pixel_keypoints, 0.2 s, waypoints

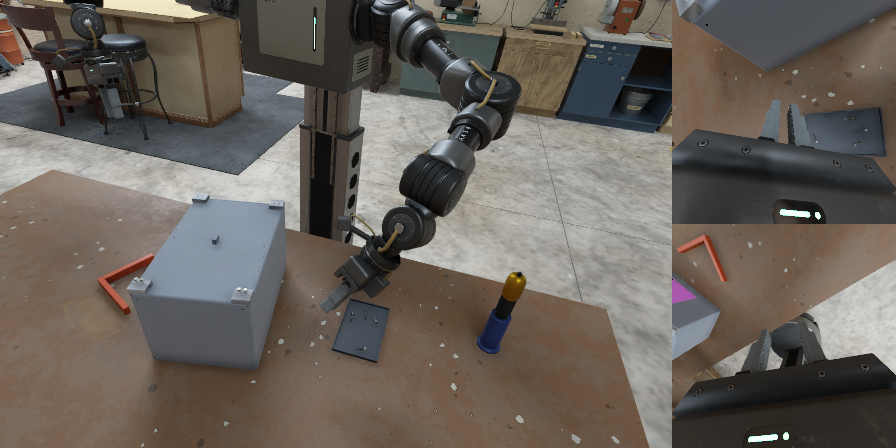R -587 -294 1028, 8 91 41, -74 -22 63, 39. L -9 147 716, -62 68 39, 49 -4 87, 12. Base. Camera 678, 5 -81 -58

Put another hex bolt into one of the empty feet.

R265261500 L552582531513634536509648536 B500500500
